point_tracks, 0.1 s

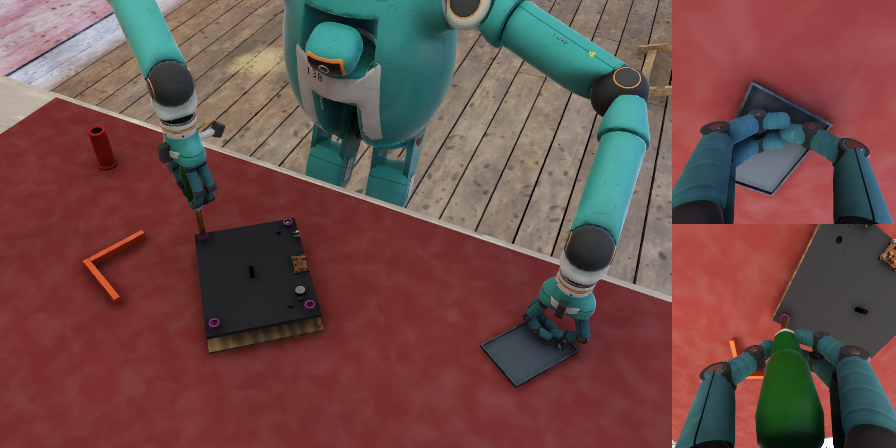R -267 -54 1111, -2 72 69, 70 50 -50, 18, tips 0 -18 145, 12 19 146, -12 16 146. L 392 204 1087, 0 71 70, 82 40 -40, 0, tips 0 5 128, 12 -3 129, -12 -4 130. Base. Camera 918, 1 -71 -70
0: (181.7, 141.6, 1.028)
1: (186.1, 189.3, 1.121)
2: (198.1, 199.0, 1.102)
3: (0.000, -0.018, 0.145)
4: (0.012, 0.019, 0.146)
5: (-0.012, 0.016, 0.146)
10: (568.2, 293.7, 1.002)
11: (555.1, 337.5, 1.083)
12: (544.5, 332.3, 1.091)
13: (0.000, 0.005, 0.128)
14: (0.012, -0.003, 0.129)
15: (-0.012, -0.004, 0.130)
base: (0.000, 0.000, 0.000)

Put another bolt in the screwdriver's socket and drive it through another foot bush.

0: (182.4, 144.2, 1.033)
1: (189.1, 193.0, 1.122)
2: (196.4, 199.1, 1.110)
3: (0.000, 0.004, 0.135)
4: (0.012, -0.002, 0.137)
5: (-0.012, 0.000, 0.139)
10: (568.2, 293.6, 1.001)
11: (555.0, 337.4, 1.081)
12: (544.4, 332.2, 1.089)
13: (0.000, -0.001, 0.124)
14: (0.012, 0.001, 0.127)
15: (-0.012, 0.002, 0.127)
